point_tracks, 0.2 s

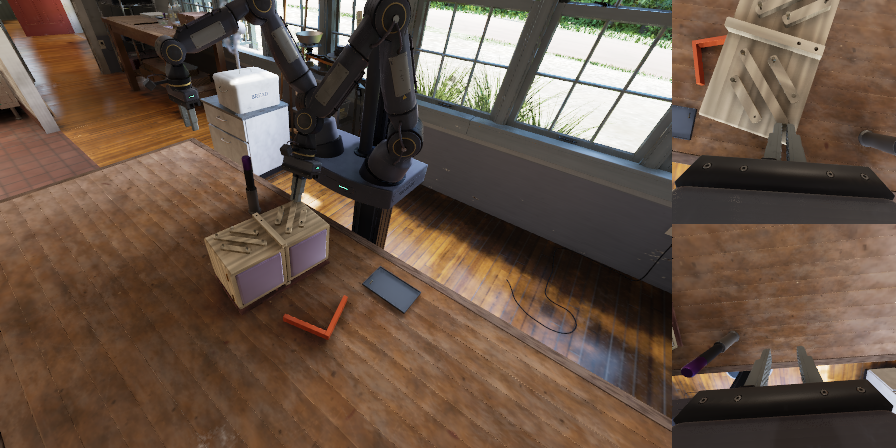R -493 -338 1021, -4 76 65, -76 -45 47, 36. L -122 -82 913, -21 91 35, -81 -36 46, 6. Base. Camera 725, 5 -76 -65
0: (179.9, 86.6, 0.942)
1: (194.8, 126.2, 1.008)
2: (186.0, 121.4, 1.034)
10: (301.9, 157.1, 0.871)
11: (291.9, 194.7, 0.919)
12: (298.4, 197.5, 0.907)
base: (0.000, 0.000, 0.000)

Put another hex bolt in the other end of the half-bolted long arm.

0: (179.9, 86.7, 0.942)
1: (194.7, 126.2, 1.007)
2: (186.0, 121.4, 1.034)
10: (302.0, 158.0, 0.873)
11: (292.7, 195.8, 0.919)
12: (297.6, 197.9, 0.910)
